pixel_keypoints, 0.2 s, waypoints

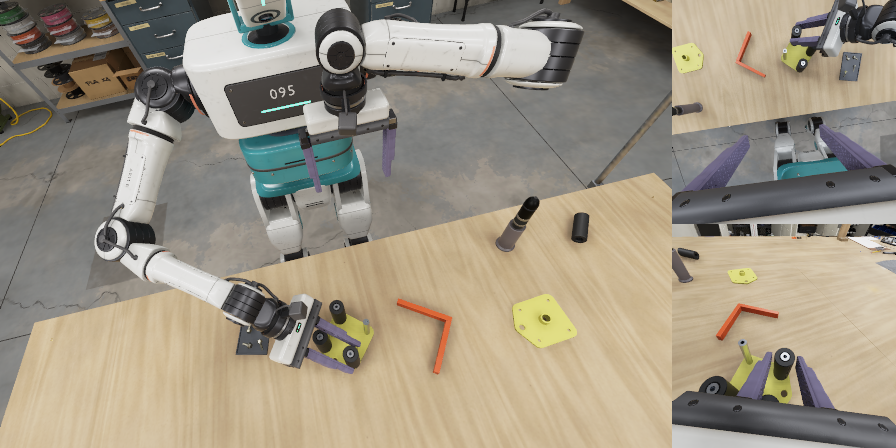R 29 279 680, 75 52 40, -30 81 -50, 44. L 32 -94 630, 11 55 83, -97 23 -2, 128. Base. Camera 799, -11 -55 -83

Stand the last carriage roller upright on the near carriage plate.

R465658470 L521361510500443507550419511 B500500500
